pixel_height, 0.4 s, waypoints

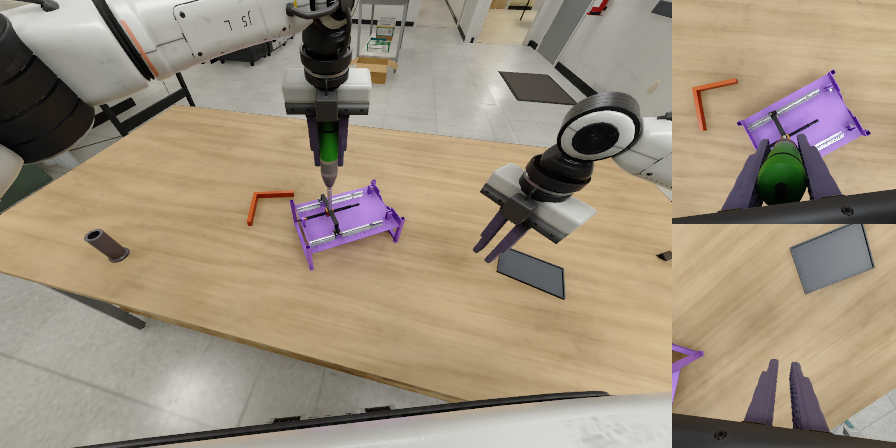R 302 391 261, 0 100 0, 51 0 -86, 16. L -14 280 416, -1 98 21, 100 1 0, 36. Base. Head -5 50. Camera 541, 0 76 65, 100 0 0

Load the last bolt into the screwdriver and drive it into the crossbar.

R485250149 L328158259501500500464 B500500500
